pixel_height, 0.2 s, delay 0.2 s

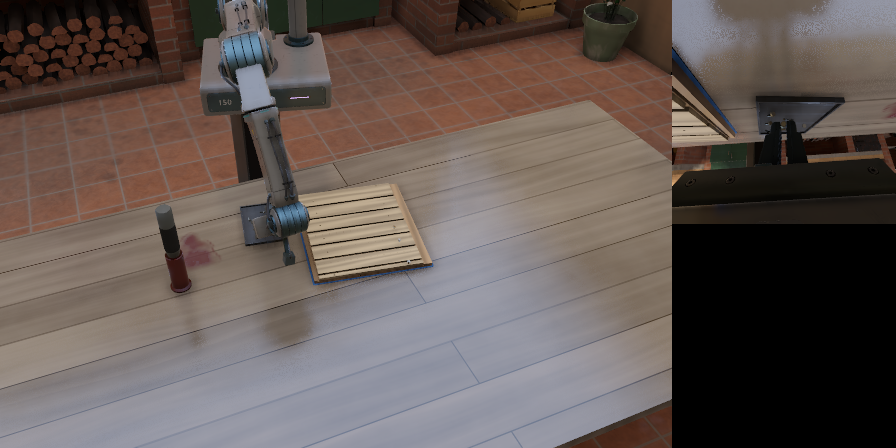R -169 1066 1195, -29 68 67, -92 0 -40, 6. Base. Camera 1097, 0 66 75, 100 0 0

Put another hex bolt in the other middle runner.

R298210063464509487497 B500500500
